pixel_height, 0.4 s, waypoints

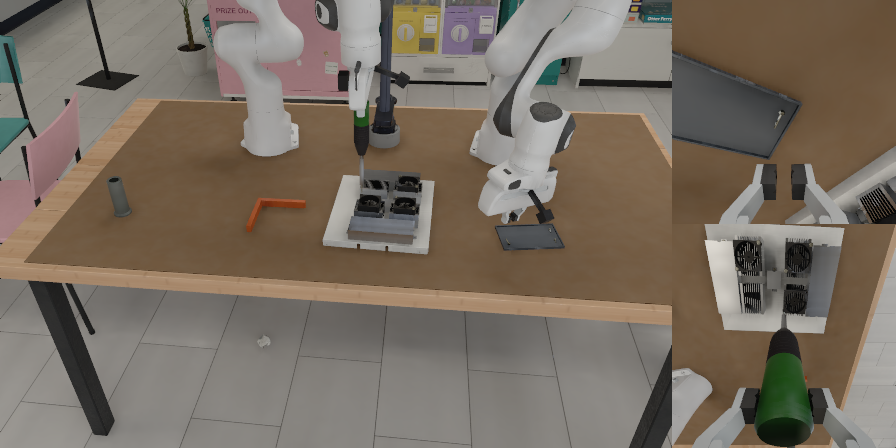R 42 618 1319, 2 100 0, -14 0 -99, 37. L 394 863 1204, -13 99 2, -89 -11 -45, 11. Camera 939, -2 59 81, 100 3 0

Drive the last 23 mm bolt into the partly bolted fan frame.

R361105323500500500463 L510218072496532490500
